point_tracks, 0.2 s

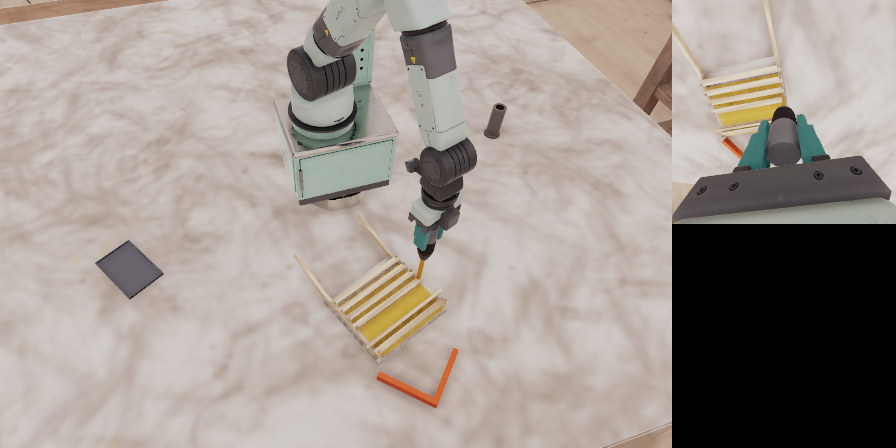R 191 27 1022, 0 61 79, 78 -49 38, 36. Camera 1010, 0 -62 -78
0: (437.0, 198.1, 0.927)
1: (417.6, 242.9, 1.011)
2: (436.8, 229.3, 1.033)

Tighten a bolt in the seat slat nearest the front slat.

0: (438.1, 198.3, 0.932)
1: (424.9, 238.5, 1.023)
2: (431.8, 233.6, 1.030)
